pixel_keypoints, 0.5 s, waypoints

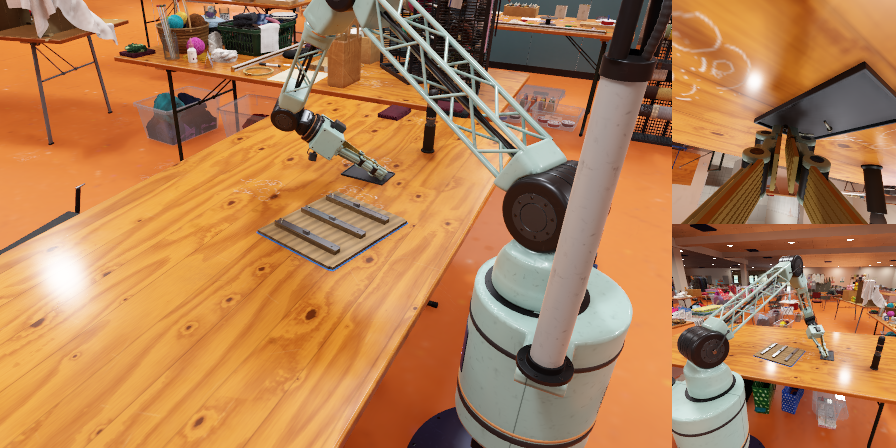R 133 -165 1680, 81 48 34, -7 -50 86, 6. Base. Camera 728, 1 -87 -50

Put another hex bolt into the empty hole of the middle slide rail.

R511385497542418499541415495 B500500500
